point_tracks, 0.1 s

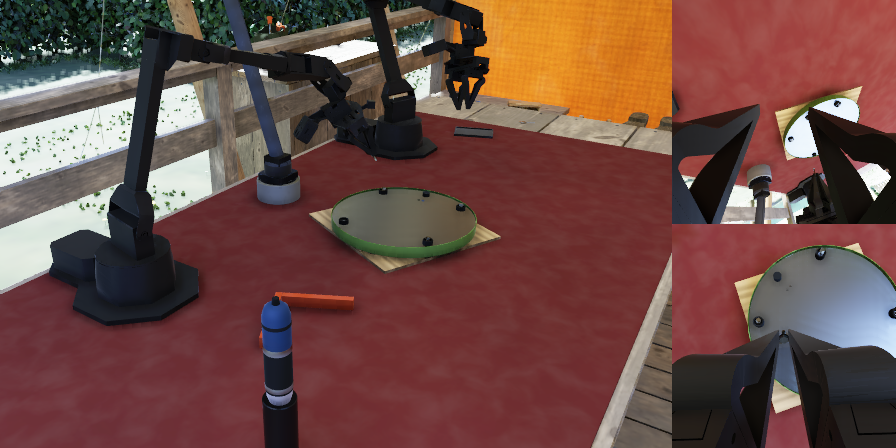R 72 -153 1356, 51 73 46, 25 39 -89, 8. L 300 -284 1530, -9 99 9, 31 12 -94, 44. Camera 589, 0 -90 -43
0: (340.6, 103.9, 1.301)
1: (367.4, 148.3, 1.369)
2: (371.3, 152.2, 1.344)
10: (466.7, 52.0, 1.519)
11: (468.2, 102.6, 1.500)
12: (454.9, 104.2, 1.560)

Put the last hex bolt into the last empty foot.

0: (339.8, 104.4, 1.281)
1: (360.3, 153.6, 1.347)
2: (363.7, 157.0, 1.327)
